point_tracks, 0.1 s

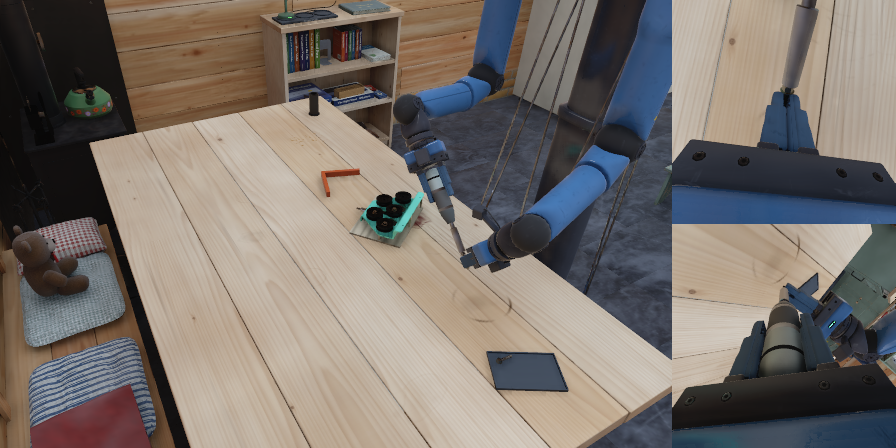R 253 -72 1220, 34 94 -8, 85 -34 -40, 36. L 314 87 1195, -31 31 90, 87 -28 40, 5. Base. Camera 891, 1 -80 -60
0: (422.1, 147.6, 1.229)
1: (428.8, 197.7, 1.231)
2: (450.5, 189.2, 1.208)
10: (497.9, 246.3, 1.087)
11: (471.4, 258.1, 1.199)
12: (463.4, 261.3, 1.190)
base: (0.000, 0.000, 0.000)

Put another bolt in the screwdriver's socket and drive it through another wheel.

0: (421.4, 145.7, 1.227)
1: (435.0, 193.2, 1.221)
2: (442.7, 190.1, 1.213)
10: (498.3, 246.4, 1.087)
11: (470.9, 258.4, 1.199)
12: (464.5, 261.0, 1.191)
